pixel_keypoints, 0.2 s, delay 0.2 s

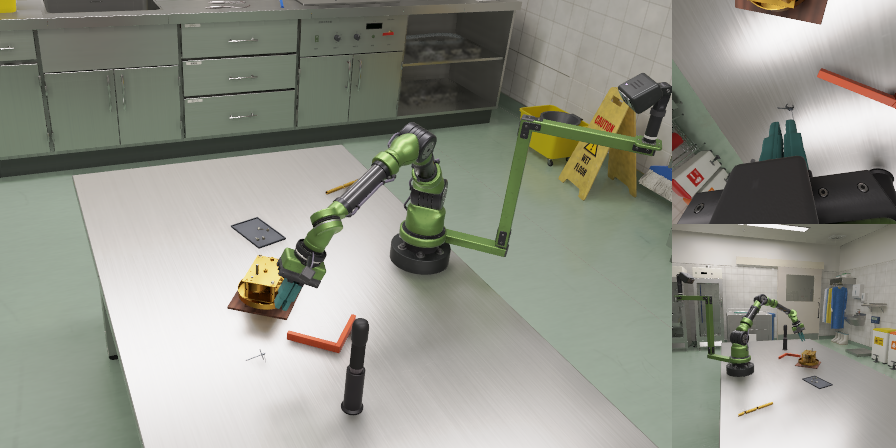R -120 174 1581, -46 81 37, 87 33 36, 7. Camera 1079, 7 -87 -50

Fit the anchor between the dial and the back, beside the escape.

R460604496431662500445667501
